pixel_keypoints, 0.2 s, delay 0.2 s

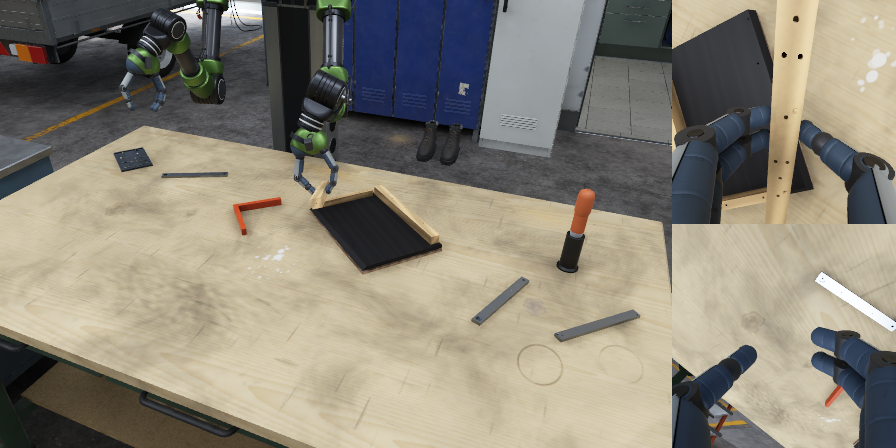R -541 -334 1542, -8 97 25, 78 -9 61, 46, tips 0 -32 146, 12 31 147, -12 31 146. L -36 -86 1333, 25 95 19, -97 23 11, 17, tips 0 18 145, 12 -17 146, -12 -16 146. Base. Camera 764, 0 -85 -53

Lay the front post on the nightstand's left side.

R308256500294321498321323502t500500500i500500500m500500500 L501385477503457495513454500t500486495i500511496m500514494 B500500500
